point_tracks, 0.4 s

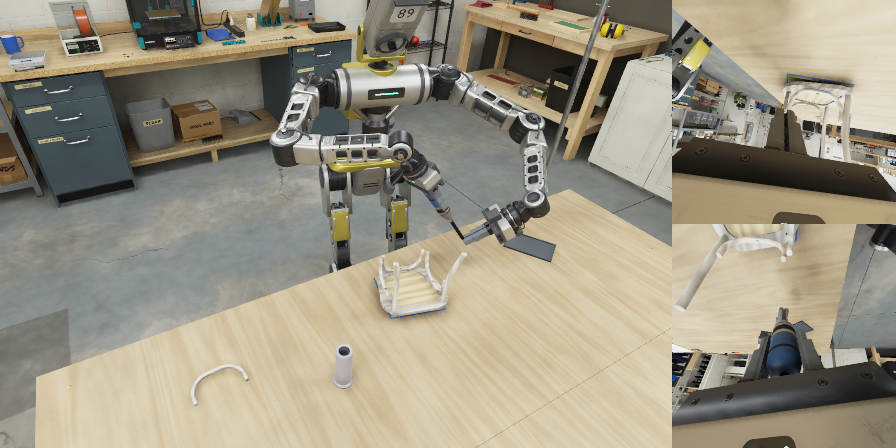R 277 -58 1180, 57 63 53, -39 -35 85, 35. L 379 44 1266, -83 48 29, 7 60 -80, 3. Base. Camera 907, 2 -80 -60
0: (416.6, 170.6, 1.117)
1: (443.7, 204.7, 1.157)
2: (431.7, 198.4, 1.203)
10: (505.1, 218.5, 1.231)
11: (467.2, 240.8, 1.257)
12: (464.8, 235.9, 1.275)
base: (0.000, 0.000, 0.000)

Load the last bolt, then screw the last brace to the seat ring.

0: (416.4, 170.1, 1.117)
1: (441.6, 204.5, 1.160)
2: (433.9, 197.6, 1.198)
10: (504.9, 217.9, 1.230)
11: (467.2, 240.6, 1.255)
12: (464.5, 235.1, 1.275)
